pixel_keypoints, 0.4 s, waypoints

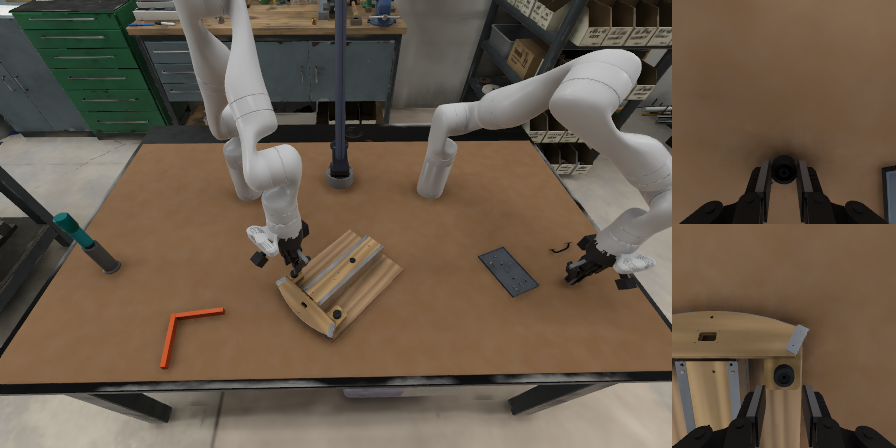R -113 99 786, 0 65 76, -71 -53 46, 31. L 670 145 844, 0 65 76, -98 14 -12, 21. Camera 772, 0 -65 -76

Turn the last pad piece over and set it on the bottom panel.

R444511438468560444454545451 L774524449734566452744564452
